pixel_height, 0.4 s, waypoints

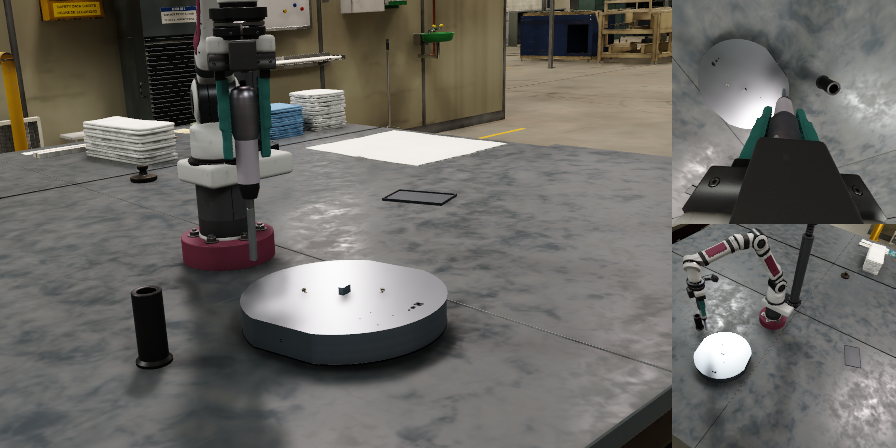R -120 165 964, -1 100 0, -98 -1 -19, 35. Camera 435, -1 27 96, 100 5 0

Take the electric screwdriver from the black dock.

R352149254500468499490
